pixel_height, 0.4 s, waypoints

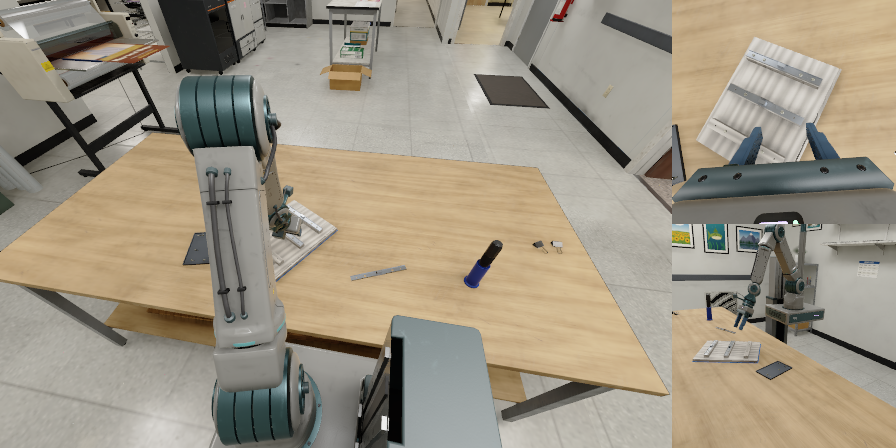R -156 661 591, 3 88 47, 98 7 -18, 62. Base. Head -80 47. Camera 783, 0 73 69, 100 0 0

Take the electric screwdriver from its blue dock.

R337229159468482499500 B500500500
